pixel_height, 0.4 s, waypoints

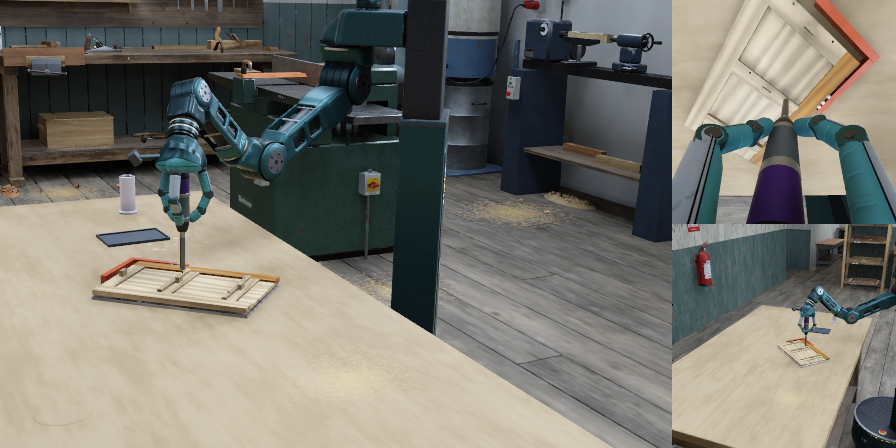R -290 452 1726, 1 100 -4, 12 4 99, 23, tips 0 -21 151, 17 10 151, -17 10 150. Base. Camera 593, 1 26 97, 100 -3 0

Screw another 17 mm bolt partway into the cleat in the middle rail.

R182219135501500499485t502524487i477476481m515484489 B500500500
